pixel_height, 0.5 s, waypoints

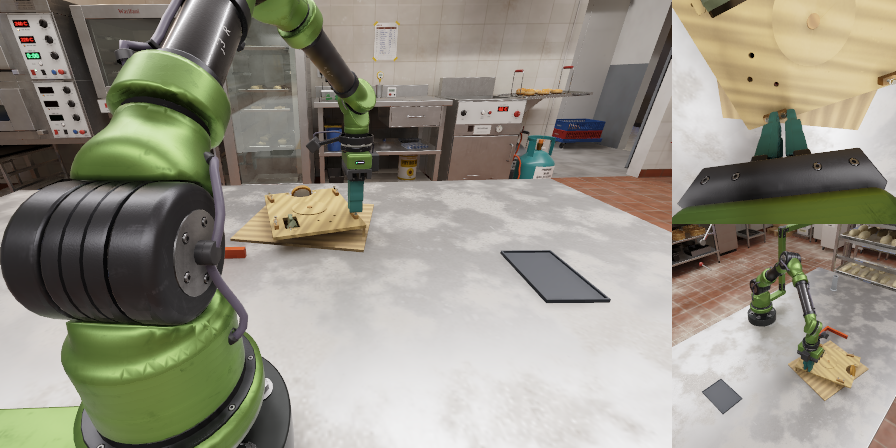R 39 256 642, 0 100 0, -10 0 99, 11. Camera 314, -1 43 90, 100 1 0

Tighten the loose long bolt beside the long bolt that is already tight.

R353203057499412499500
